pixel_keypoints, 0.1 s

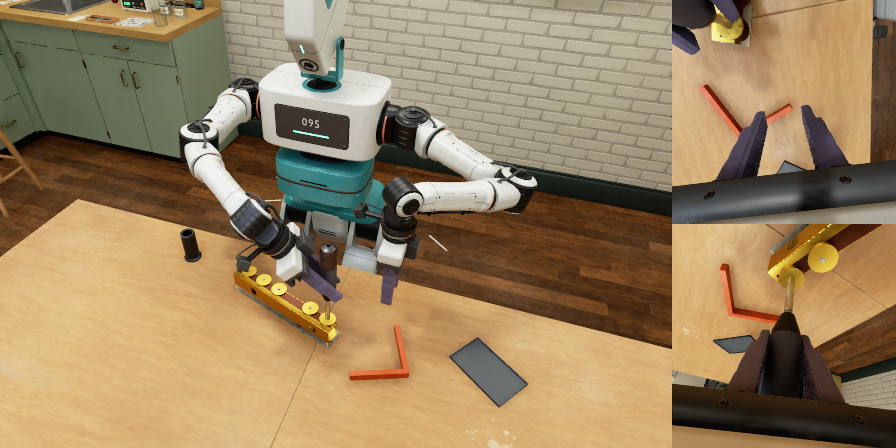R -4 140 975, 60 58 56, -11 -63 77, 37. L 121 149 1000, -2 77 63, 34 -59 73, 45. Base. Camera 895, 2 -77 -64

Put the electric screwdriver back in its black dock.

R462552503498607508497584499 L558539500 B500500500
